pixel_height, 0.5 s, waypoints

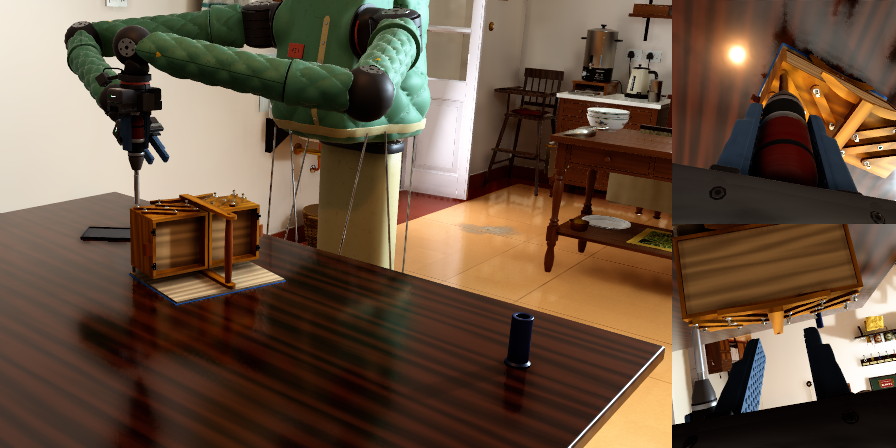R -417 394 1924, 61 56 -57, 68 0 73, 33. L -421 327 1730, 0 100 0, 60 0 80, 35. Camera 631, 1 27 96, 100 -5 0

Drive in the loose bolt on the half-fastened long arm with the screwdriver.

R156156238500500500500 L136144301500500500490
